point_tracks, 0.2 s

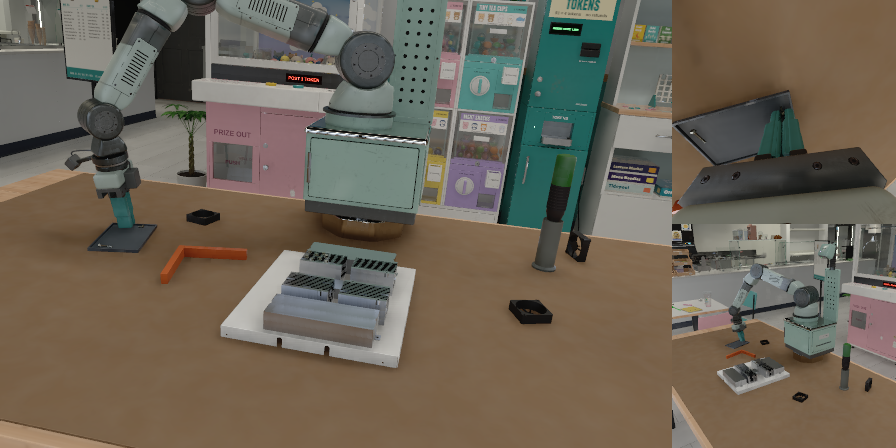R -451 -7 1169, 5 89 45, -1 -45 89, 6. Camera 428, 7 -94 -33
0: (112.0, 167.1, 1.115)
1: (123.0, 222.2, 1.157)
2: (127.1, 216.9, 1.180)

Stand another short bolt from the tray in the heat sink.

0: (112.0, 167.6, 1.115)
1: (123.4, 222.6, 1.157)
2: (127.3, 217.5, 1.180)
